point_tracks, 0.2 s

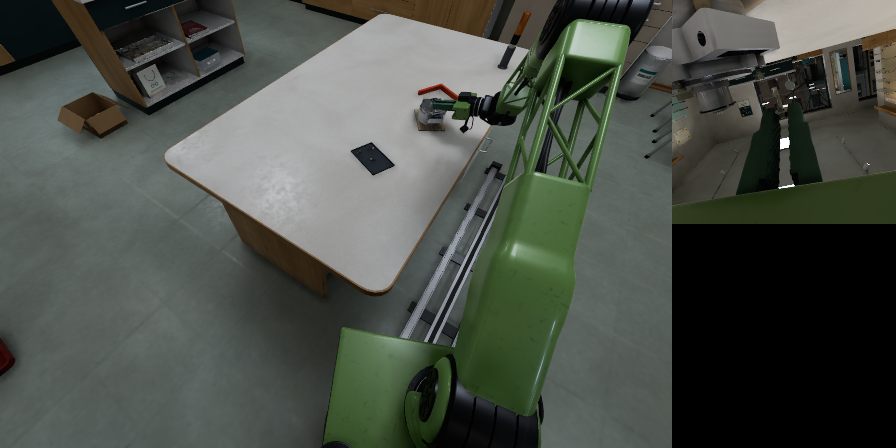R 367 -453 1069, -82 -27 50, -53 70 -49, 10. Base. Head 10 55. Camera 724, 0 -57 -82
0: (465.3, 105.3, 1.009)
1: (433.4, 101.4, 1.076)
2: (430.5, 105.3, 1.062)
base: (0.000, 0.000, 0.000)
head: (0.174, 0.958)

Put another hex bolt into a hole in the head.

0: (467.7, 107.1, 1.025)
1: (436.6, 99.7, 1.082)
2: (434.5, 102.1, 1.073)
